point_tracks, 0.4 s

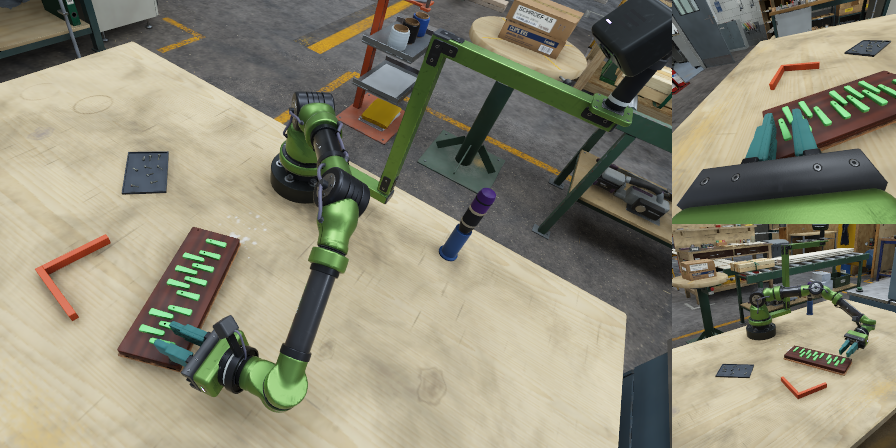R -275 191 630, -91 -22 36, 41 -64 65, 25. Camera 1460, 18 -64 -74
0: (228.4, 362.7, 0.587)
1: (160.8, 349.0, 0.615)
2: (179.5, 326.5, 0.644)

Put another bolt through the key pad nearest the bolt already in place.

0: (187.6, 340.4, 0.560)
1: (155.2, 312.1, 0.642)
2: (181.8, 300.6, 0.664)
